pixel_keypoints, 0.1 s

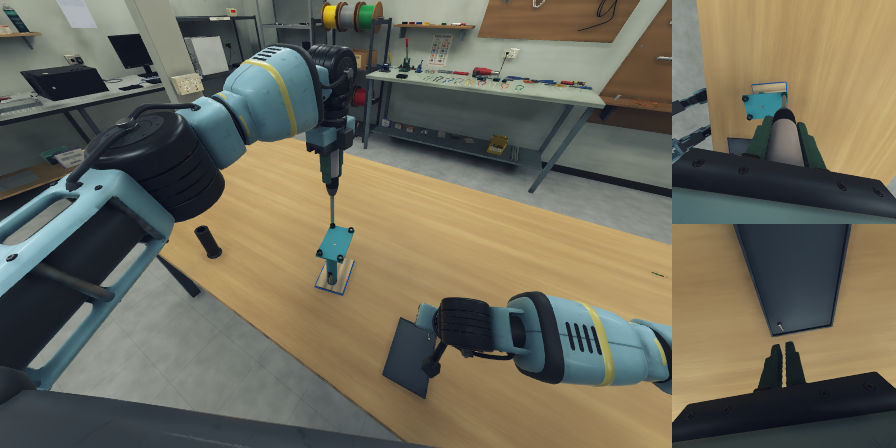R 238 248 540, 16 43 89, -91 -29 30, 7. L -9 -118 535, 0 73 69, 59 -55 59, 32. Base. Camera 601, 0 -72 -69

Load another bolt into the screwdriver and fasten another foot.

R611649499605656498589647502 L494348504501420498490432509
